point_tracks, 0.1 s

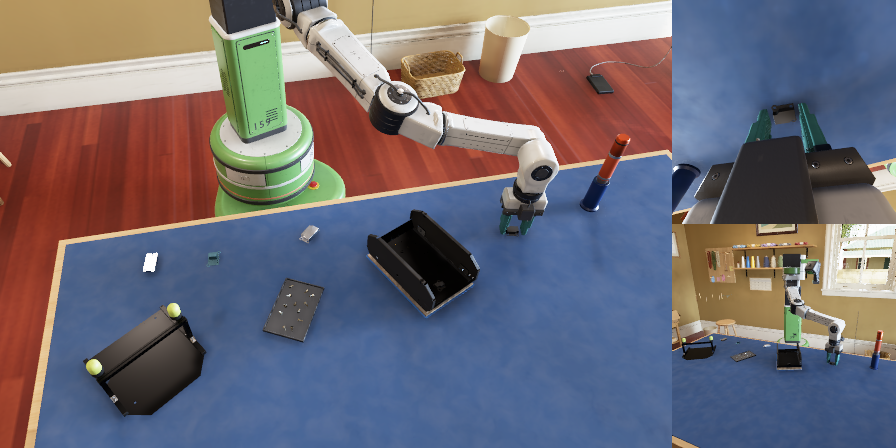R 451 10 1377, 0 66 75, -100 -3 3, 42. Base. Camera 1819, 0 -66 -75
0: (524.9, 193.8, 1.286)
1: (524.6, 227.2, 1.376)
2: (500.1, 226.4, 1.378)
base: (0.000, 0.000, 0.000)

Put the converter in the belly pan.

0: (524.9, 193.7, 1.286)
1: (516.7, 226.9, 1.376)
2: (508.1, 226.6, 1.377)
